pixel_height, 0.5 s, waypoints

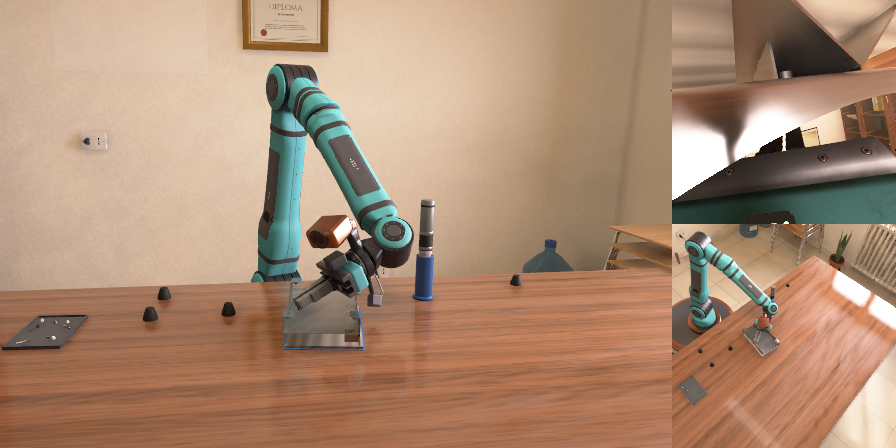R -60 362 1007, -80 42 -43, 48 1 -88, 6. Base. Camera 418, 0 21 98, 100 -2 0

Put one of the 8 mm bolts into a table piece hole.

R301301052500500500494 B500500500
